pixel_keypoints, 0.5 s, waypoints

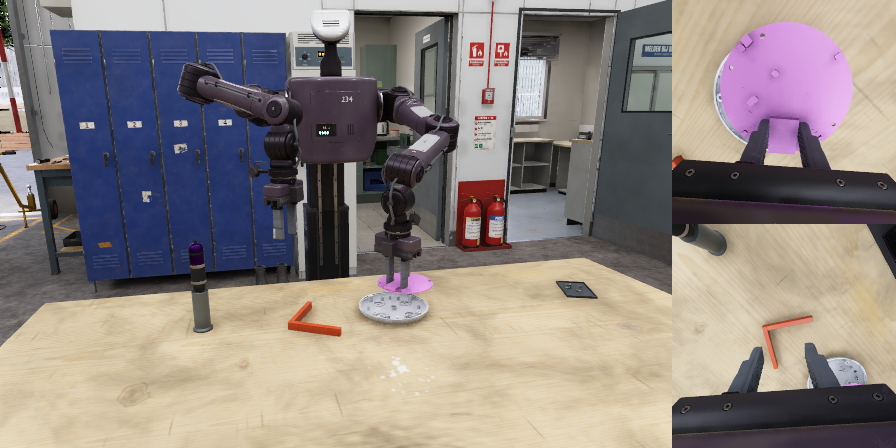R -121 18 1128, 2 97 23, 42 -22 88, 47. L 154 145 1170, 2 97 25, 73 15 -66, 32. Base. Camera 1273, -2 -97 -24

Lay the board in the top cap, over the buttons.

R394425467385506468410496469 L548535505554605508541598502 B500500500
